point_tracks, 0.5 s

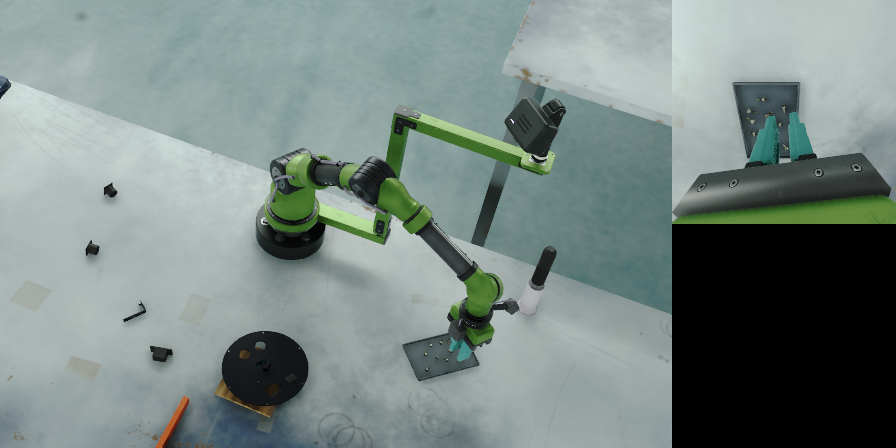R 271 274 1891, -12 66 74, 49 69 -54, 18. Camera 2383, 9 -66 -75
0: (472.4, 316.7, 1.802)
1: (454.6, 342.2, 1.901)
2: (464.6, 355.6, 1.881)

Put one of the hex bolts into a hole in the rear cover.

0: (478.8, 319.0, 1.820)
1: (461.2, 344.4, 1.919)
2: (470.7, 357.7, 1.898)
